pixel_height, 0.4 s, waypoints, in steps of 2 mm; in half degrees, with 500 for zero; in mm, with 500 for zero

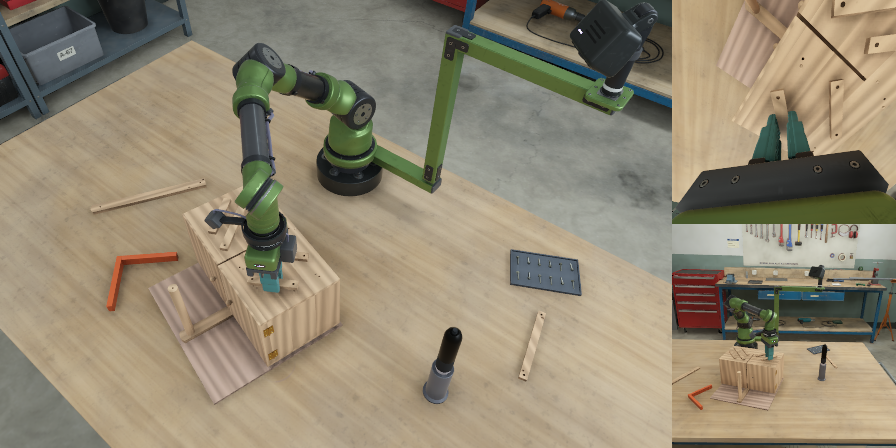R -113 789 551, 0 100 0, 14 0 99, 14. Camera 1745, 0 76 65, 100 0 0

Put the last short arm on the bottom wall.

R272280476500500500486
